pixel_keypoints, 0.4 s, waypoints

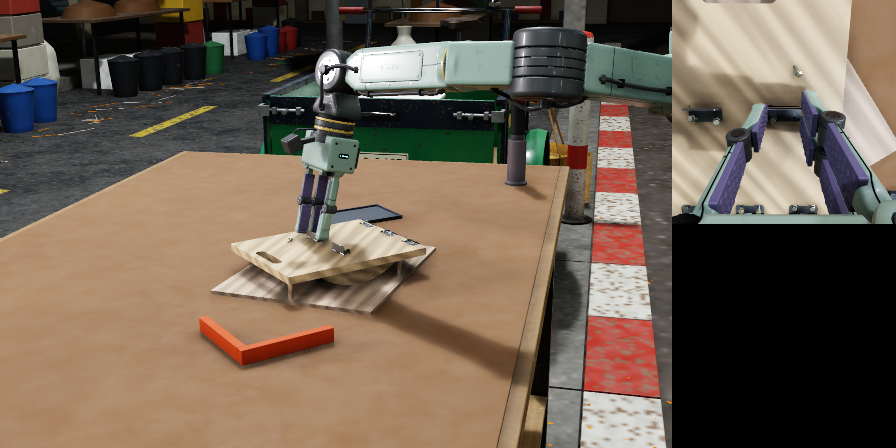R -31 2 1488, -18 97 16, -52 -23 82, 31. Base. Camera 483, -2 -96 -28

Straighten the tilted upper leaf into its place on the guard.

R493393501487507503473498499 B500500500
